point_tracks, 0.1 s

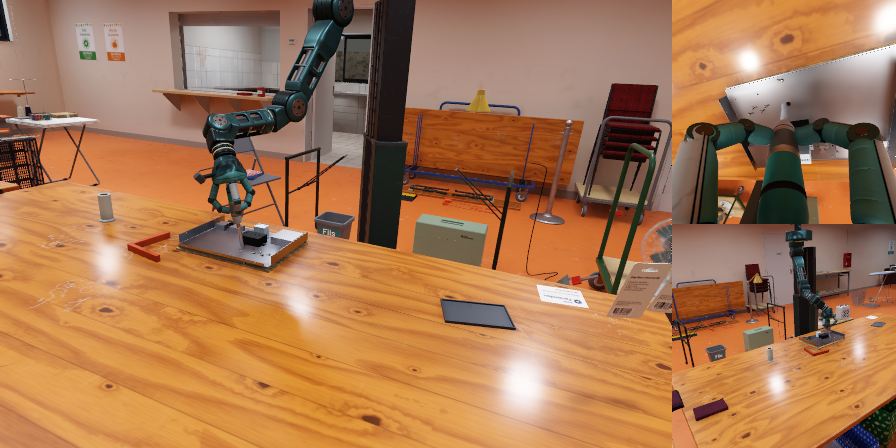R -274 -28 1152, 13 95 27, -37 -21 91, 24, tips 0 -21 135, 18 10 134, -16 9 134. Base. Camera 494, 5 -94 -34
0: (227.1, 169.9, 1.119)
1: (237.0, 214.4, 1.133)
2: (234.6, 211.4, 1.172)
3: (0.000, -0.021, 0.135)
4: (0.018, 0.010, 0.134)
5: (-0.016, 0.009, 0.134)
base: (0.000, 0.000, 0.000)

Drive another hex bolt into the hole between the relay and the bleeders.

0: (224.5, 169.8, 1.123)
1: (235.2, 213.4, 1.141)
2: (233.7, 211.7, 1.168)
3: (0.000, -0.008, 0.123)
4: (0.004, -0.005, 0.120)
5: (-0.008, 0.006, 0.131)
